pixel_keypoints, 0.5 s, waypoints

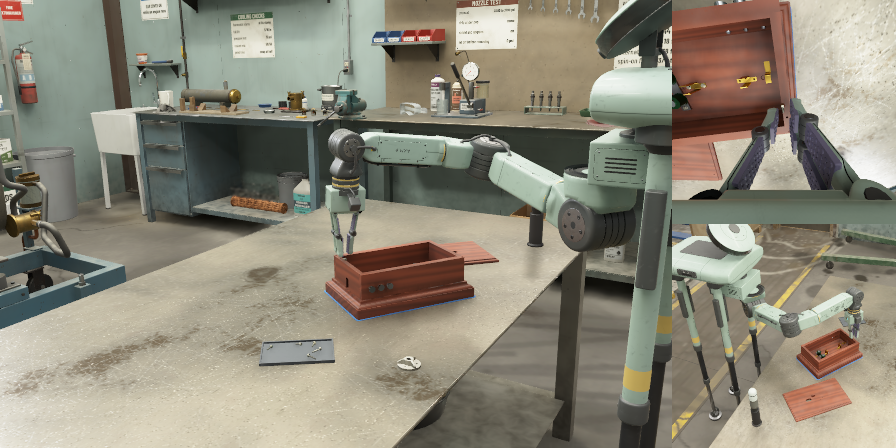R 20 54 1540, -2 95 30, -96 6 -26, 14. Base. Camera 1359, -3 -96 -27

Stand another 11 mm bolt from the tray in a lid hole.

R514467480514534491501528504
